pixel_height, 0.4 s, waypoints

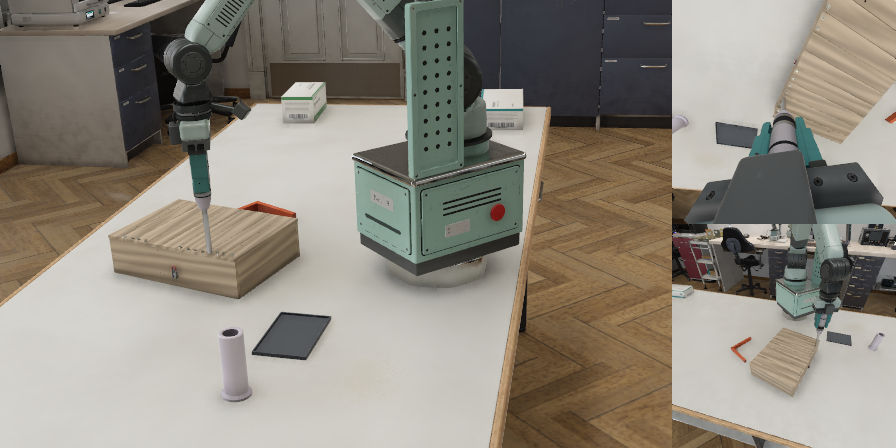R -275 545 1615, 0 100 1, -11 -1 99, 32. Camera 772, -2 37 93, 100 5 0

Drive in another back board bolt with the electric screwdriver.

R201184222500500500468
